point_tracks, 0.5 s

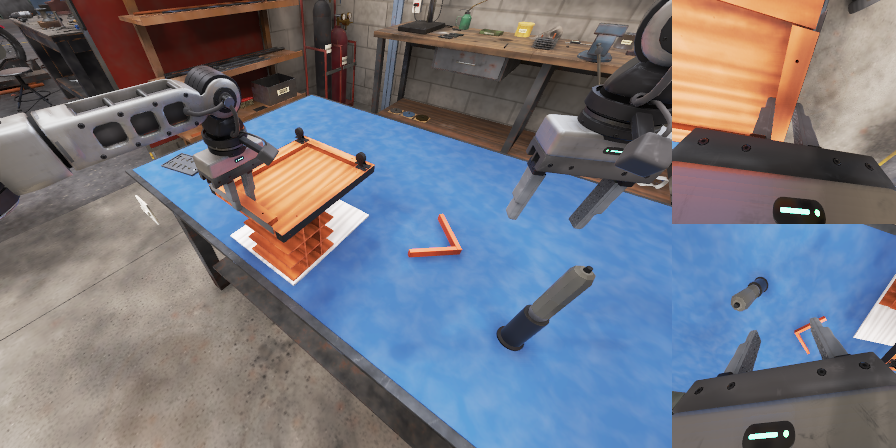R 285 -15 359, 0 71 71, -98 -16 16, 70. L -189 -49 543, -4 69 73, -63 55 -55, 24. Base. Head 0 45. Camera 1293, 0 -71 -71
0: (611.6, 126.5, 0.274)
1: (583.3, 217.3, 0.352)
2: (510.2, 207.2, 0.366)
10: (227.7, 146.1, 0.456)
11: (233.3, 204.3, 0.531)
12: (251.2, 193.6, 0.555)
base: (0.000, 0.000, 0.000)
head: (0.001, 0.784)

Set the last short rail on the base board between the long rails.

0: (611.7, 126.5, 0.274)
1: (583.4, 217.3, 0.352)
2: (510.2, 207.2, 0.366)
10: (228.4, 150.0, 0.457)
11: (240.0, 204.9, 0.538)
12: (248.1, 199.8, 0.549)
